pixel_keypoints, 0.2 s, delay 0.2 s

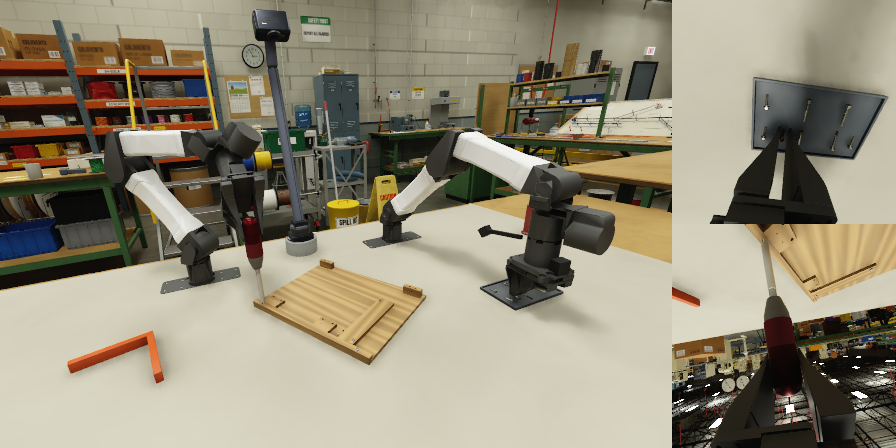R -174 21 635, 43 74 -52, 88 -20 43, 35. L 398 147 683, 5 94 34, 95 -15 28, 10. Camera 1161, -5 -94 -33

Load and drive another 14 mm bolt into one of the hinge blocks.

R401454501404517504426510497 L685526501682598501671602501
